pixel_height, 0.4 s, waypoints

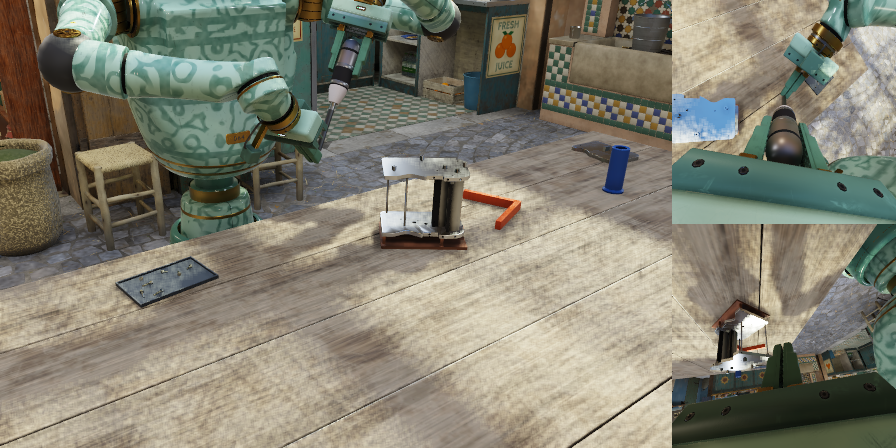R -40 362 1083, 37 73 58, -84 0 54, 2. L 17 223 1172, -30 84 -46, -95 -20 25, 35. Base. Camera 553, 0 42 91, 100 0 0

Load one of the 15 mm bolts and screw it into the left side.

R312154191500500500498 L344067330515457523465 B500500500
